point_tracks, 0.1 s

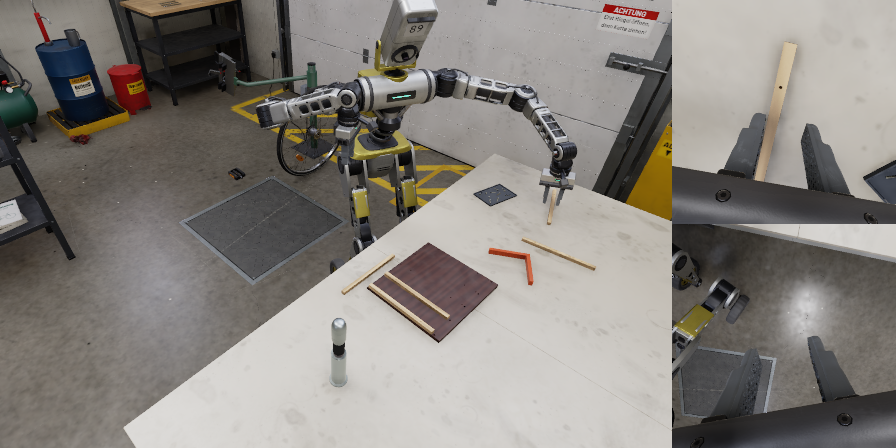R 39 -219 1387, 0 77 64, -35 59 -72, 44. L 814 -88 1607, 9 79 61, -89 -21 40, 34. Base. Camera 1011, 0 -77 -63
0: (347.7, 121.9, 1.310)
1: (350.0, 151.3, 1.410)
2: (343.5, 160.6, 1.364)
10: (557.9, 172.5, 1.534)
11: (542.7, 198.4, 1.618)
12: (558.5, 201.2, 1.596)
base: (0.000, 0.000, 0.000)

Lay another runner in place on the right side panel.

0: (347.8, 121.9, 1.310)
1: (350.1, 151.2, 1.410)
2: (343.6, 160.6, 1.364)
10: (562.3, 178.3, 1.547)
11: (544.0, 202.6, 1.633)
12: (559.2, 206.5, 1.615)
